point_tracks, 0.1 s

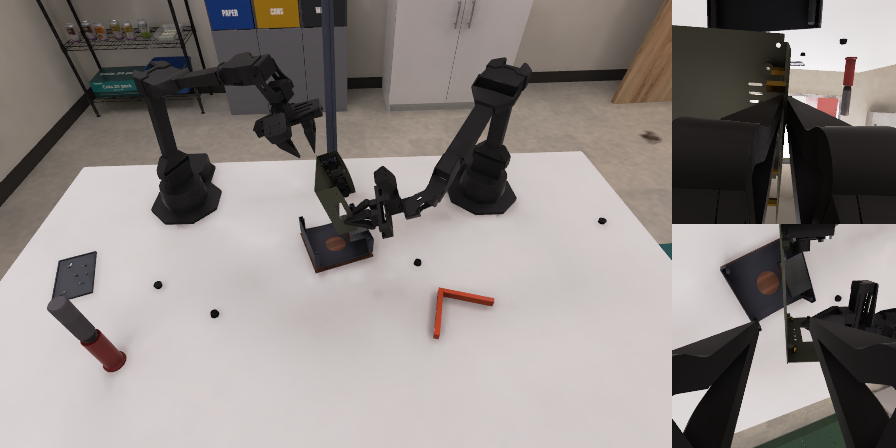R -70 -166 866, 35 66 67, 94 -25 -24, 36. L 29 -9 920, -93 26 26, 0 71 -70, 1. Camera 810, -2 -70 -71
0: (280.9, 105.1, 0.787)
1: (293.1, 154.1, 0.873)
2: (315.5, 146.8, 0.860)
10: (394.9, 205.9, 0.889)
11: (347.1, 222.3, 0.913)
12: (346.9, 216.2, 0.928)

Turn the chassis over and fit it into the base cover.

0: (281.8, 106.9, 0.790)
1: (293.8, 155.6, 0.877)
2: (316.3, 148.2, 0.863)
10: (394.9, 205.9, 0.888)
11: (347.1, 222.2, 0.913)
12: (346.9, 216.3, 0.927)
